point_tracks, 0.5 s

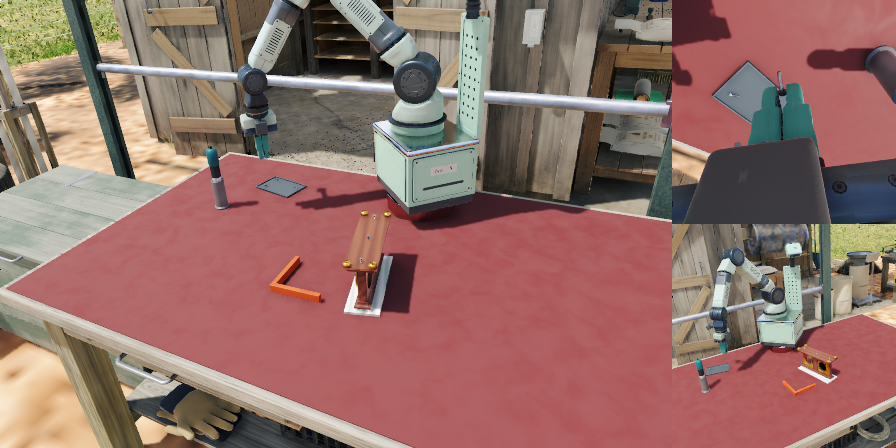R -216 -208 1549, 6 84 54, -95 22 -24, 6. Camera 760, -7 -86 -50
0: (256.5, 114.1, 1.483)
1: (266.5, 151.8, 1.552)
2: (257.8, 153.5, 1.546)

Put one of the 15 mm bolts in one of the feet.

0: (248.1, 125.3, 1.373)
1: (259.2, 166.1, 1.437)
2: (252.2, 166.1, 1.440)
